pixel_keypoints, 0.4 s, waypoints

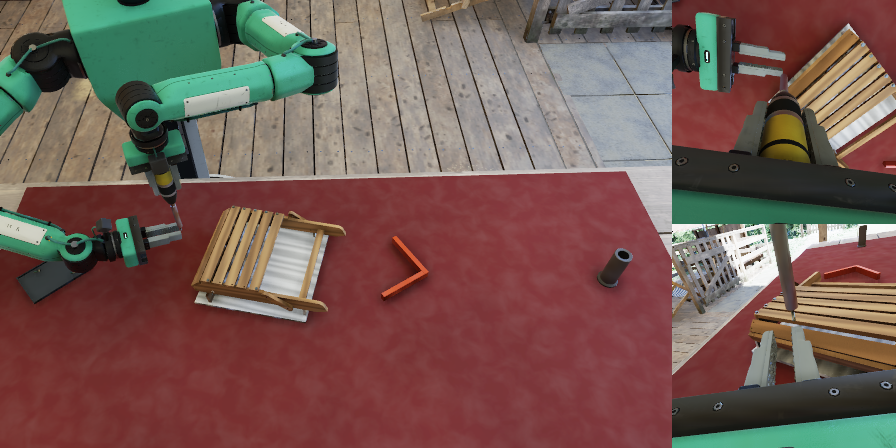R -373 18 1304, 92 -22 33, 38 72 -58, 16. L -354 -80 1177, 0 64 77, 92 -30 25, 34. Base. Camera 1136, 1 -64 -77

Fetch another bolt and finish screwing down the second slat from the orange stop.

R292527490345505494347516498 L342405472359466470349470477 B500500500
